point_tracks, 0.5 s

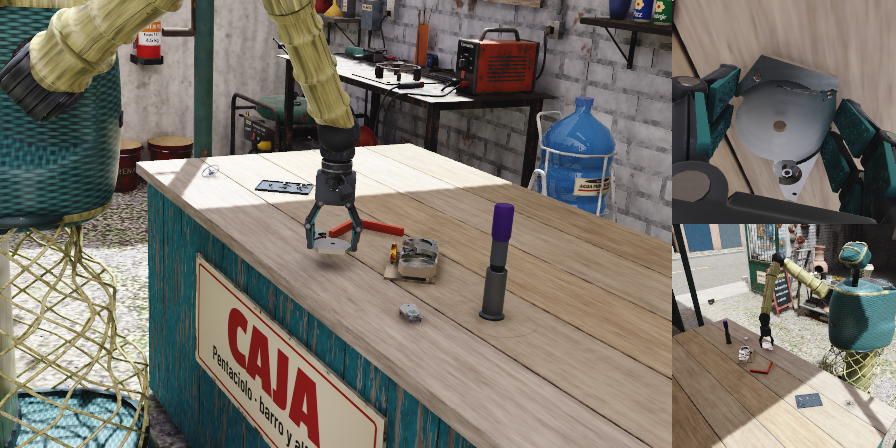R -7 35 1828, -6 95 30, -100 -6 1, 77. Base. Camera 643, 6 -95 -30
0: (334.8, 184.1, 1.792)
1: (355.0, 241.3, 1.828)
2: (308.3, 238.4, 1.829)
base: (0.000, 0.000, 0.000)

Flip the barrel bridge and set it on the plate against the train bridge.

0: (391.5, 174.7, 1.779)
1: (407.5, 232.8, 1.811)
2: (367.0, 229.5, 1.818)
